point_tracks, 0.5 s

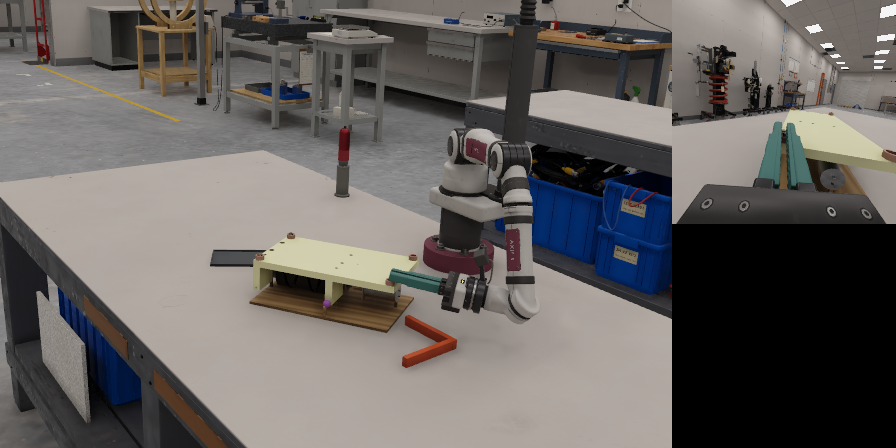R 117 101 1538, -96 -22 19, 25 -32 91, 6. Camera 699, 4 -95 -32
0: (455.8, 289.0, 1.515)
1: (393.9, 277.3, 1.526)
2: (396.3, 272.1, 1.550)

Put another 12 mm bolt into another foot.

0: (456.1, 289.3, 1.515)
1: (394.4, 277.0, 1.529)
2: (396.3, 273.0, 1.547)
